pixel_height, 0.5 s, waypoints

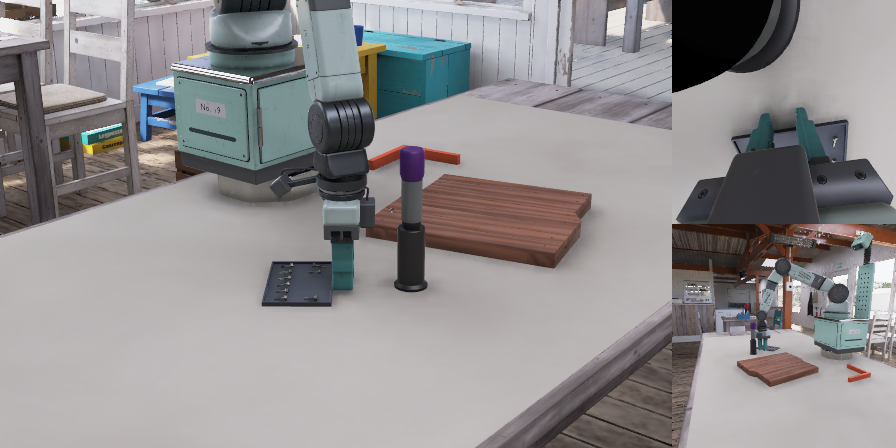R 2 569 1336, 0 100 1, -4 1 -100, 30. Camera 583, -1 34 94, 100 1 0

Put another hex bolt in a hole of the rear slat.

R327274015500500500500
